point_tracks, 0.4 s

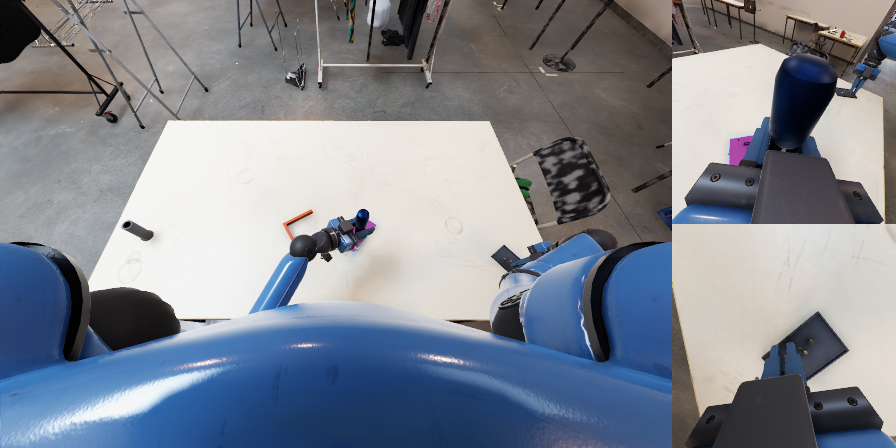R 649 154 800, -28 46 84, -11 -88 45, 9. L 95 5 712, 81 -27 52, 51 77 -39, 35. Base. Head 0 63. Camera 821, 0 -45 -89
0: (553.4, 254.6, 0.700)
1: (518.5, 270.2, 0.794)
2: (514.7, 262.3, 0.807)
10: (334.4, 236.0, 0.649)
11: (370.0, 231.5, 0.701)
12: (360.2, 218.1, 0.723)
base: (0.000, 0.000, 0.000)
head: (0.000, 1.104)

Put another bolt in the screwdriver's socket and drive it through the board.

0: (549.1, 256.8, 0.716)
1: (515.5, 271.9, 0.811)
2: (511.7, 264.0, 0.824)
10: (334.3, 236.0, 0.649)
11: (366.8, 227.2, 0.707)
12: (363.2, 222.2, 0.715)
head: (0.002, 1.104)
